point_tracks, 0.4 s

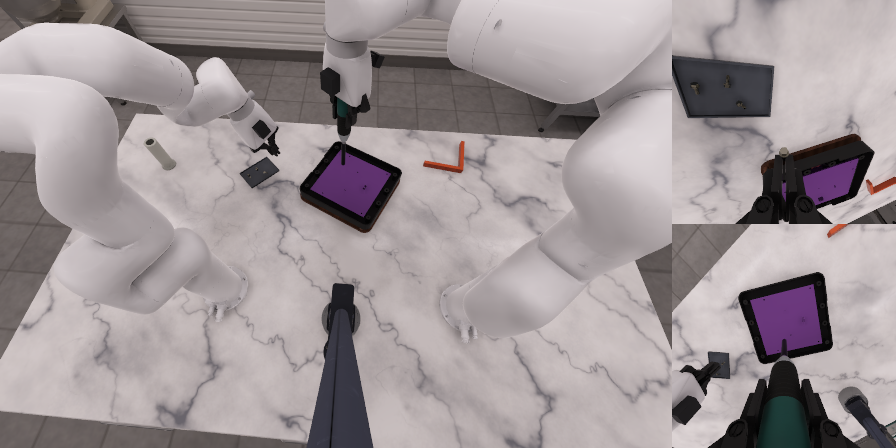R 20 -258 640, 0 45 89, 71 63 -31, 34. L -198 -236 865, 34 44 83, 66 -74 13, 3. Camera 787, 0 -44 -90
0: (345.4, 60.7, 0.532)
1: (335.4, 105.4, 0.648)
2: (352.3, 117.2, 0.631)
10: (248.2, 118.2, 0.766)
11: (273.9, 144.8, 0.867)
12: (268.8, 150.0, 0.864)

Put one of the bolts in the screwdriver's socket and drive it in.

0: (345.5, 60.2, 0.531)
1: (340.6, 108.7, 0.642)
2: (346.9, 113.0, 0.636)
10: (252.4, 121.0, 0.767)
11: (280.8, 146.9, 0.860)
12: (275.9, 151.0, 0.862)
